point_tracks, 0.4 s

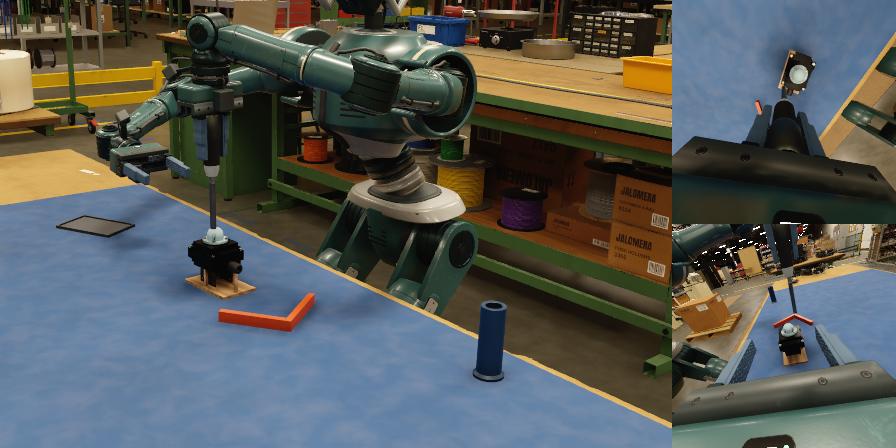R -339 -97 1754, 67 36 -64, -73 19 -66, 84. L -220 -129 1569, -2 95 30, 67 -21 71, 34. Base. Camera 1377, 2 -95 -30
0: (132.0, 155.0, 1.831)
1: (185.8, 170.0, 1.788)
2: (141.1, 177.8, 1.720)
10: (209.3, 82.4, 1.532)
11: (222.4, 147.8, 1.588)
12: (199.0, 152.5, 1.549)
base: (0.000, 0.000, 0.000)

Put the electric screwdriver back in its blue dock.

0: (132.1, 155.0, 1.831)
1: (185.9, 170.1, 1.788)
2: (141.1, 177.8, 1.720)
10: (209.3, 81.9, 1.532)
11: (215.3, 148.8, 1.576)
12: (206.5, 150.6, 1.561)
base: (-0.003, 0.017, 0.000)
